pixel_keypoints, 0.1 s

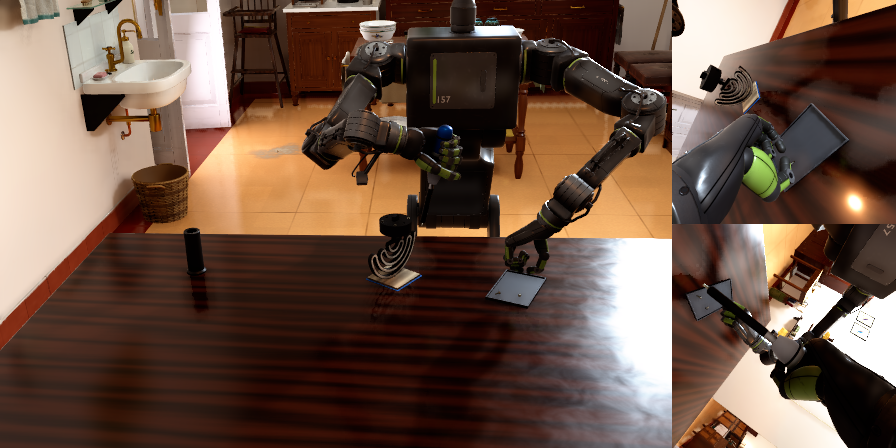R 257 -105 1496, 79 46 -41, 54 -19 82, 0, tips 35 63 103, 20 36 69, 5 35 69, -9 31 64, -22 30 62. L 419 114 1652, 2 98 21, 81 11 -57, 0, tips 18 -36 106, 18 -58 108, 7 -43 74, -10 -40 66, -21 -39 59. Base. Camera 828, -4 -92 -40

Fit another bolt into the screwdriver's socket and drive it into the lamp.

R564374520613407526616404527t499502499i501507487m500509486r499510490l501510487 L688496500692576499681573501t500500499m500500500r500499500l500500500 B500500500
